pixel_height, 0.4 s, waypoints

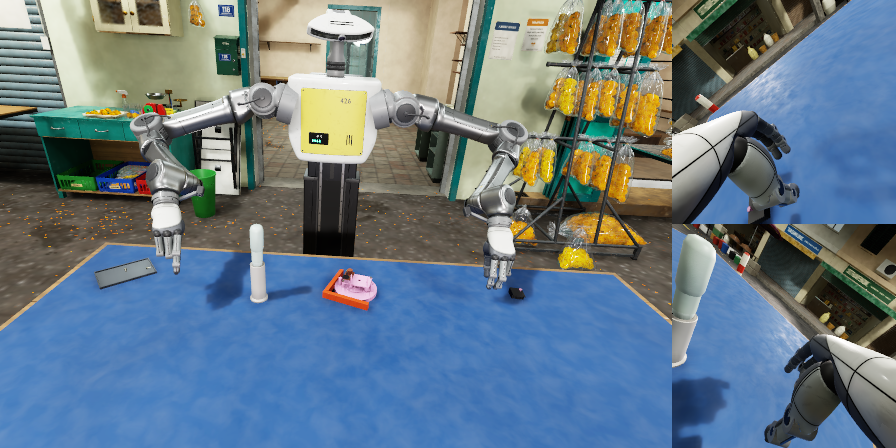R -375 503 798, 7 98 -20, 31 -21 -93, 53, tips 11 4 134, 16 99 136, 6 47 80, -11 43 71. L 467 573 887, -1 100 -4, 8 4 100, 45, tips 14 -22 134, 25 -83 136, 7 -82 135, -11 -44 70. Base. Camera 628, 2 43 90, 100 -5 0

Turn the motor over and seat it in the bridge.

R177261125500500500499t500501500m500500500r500500500 L519279057498509500507t499505500i500498500m500498501r500500501
